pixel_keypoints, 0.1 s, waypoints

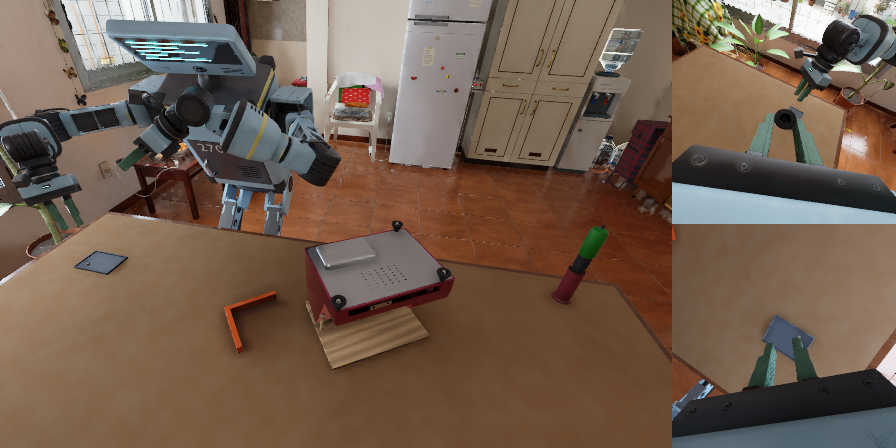R -711 -1 872, 26 91 32, -86 37 -35, 24. L -471 -142 739, -82 52 21, -11 -52 84, 28. Base. Camera 649, 3 -83 -55

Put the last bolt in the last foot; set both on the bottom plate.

R221451520248511521232516525 L331360500295403484291408516 B500500500
